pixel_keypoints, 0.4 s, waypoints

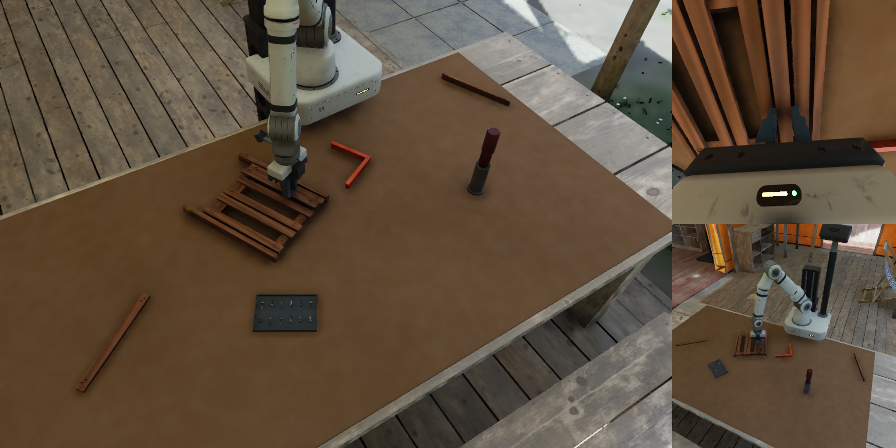R -125 -94 1405, -1 62 78, 54 -66 53, 20. Base. Camera 1849, 1 -62 -78

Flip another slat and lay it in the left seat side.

R451403505451456506458444503 B500500500
